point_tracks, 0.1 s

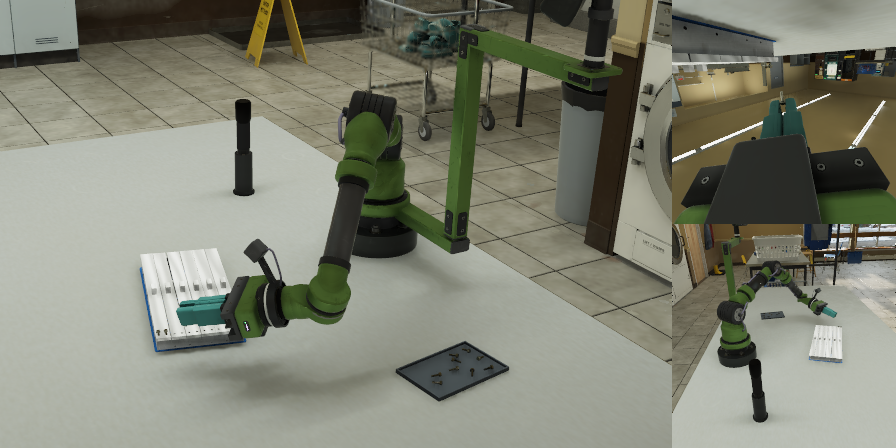R -221 133 1431, -95 12 27, -18 52 -84, 6. Camera 1538, 3 -92 -40
0: (262.1, 304.3, 1.398)
1: (189.9, 306.7, 1.441)
2: (184.7, 317.1, 1.420)

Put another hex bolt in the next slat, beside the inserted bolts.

0: (248.8, 315.0, 1.409)
1: (176.1, 312.3, 1.449)
2: (171.2, 319.3, 1.431)
